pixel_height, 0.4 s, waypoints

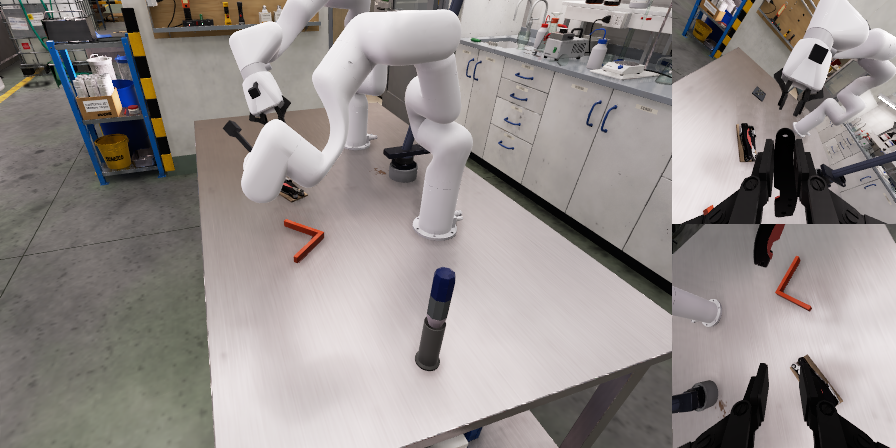R -177 398 1101, 37 79 -49, -92 39 -6, 32. L -172 377 900, -13 13 98, 69 -71 18, 20. Camera 645, 0 56 83, 100 0 0

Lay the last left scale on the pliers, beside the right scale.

R269108300487530453503 L258126289533500494480
